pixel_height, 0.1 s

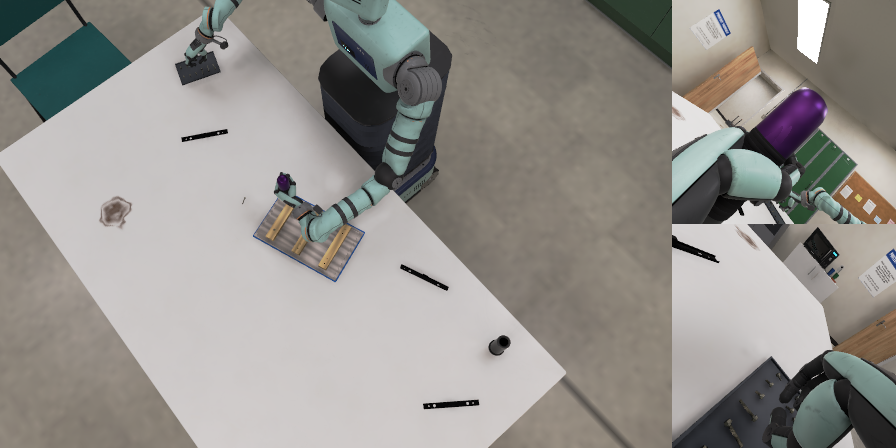R -587 1877 1313, -6 100 -3, -88 -7 -46, 2, tips 15 29 90, 15 50 92, 6 36 62. L -233 1715 803, 2 -23 97, 99 17 2, 0, tips 31 -52 87, 16 -28 63, 4 -27 62. Base. Camera 1909, -4 94 34, 100 5 0

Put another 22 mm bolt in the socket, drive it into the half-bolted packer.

R197064032t500500500i500500500m500500500 L285171191503500500500t498489493i501490478m500489486 B500500500
